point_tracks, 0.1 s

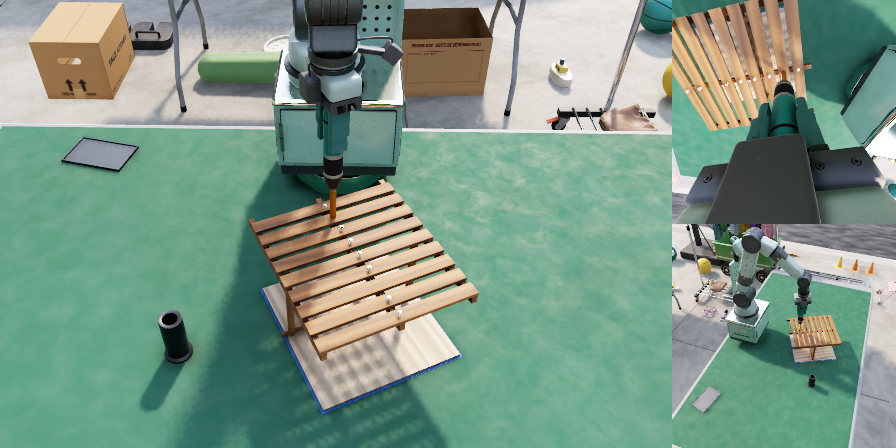R -6 -133 984, -1 73 68, -42 -62 66, 31. Camera 910, 0 -73 -68
0: (331.6, 66.0, 0.902)
1: (338.3, 145.4, 0.967)
2: (324.3, 127.5, 1.000)

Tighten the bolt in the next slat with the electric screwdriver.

0: (331.4, 68.9, 0.906)
1: (334.3, 142.3, 0.981)
2: (328.8, 135.4, 0.994)
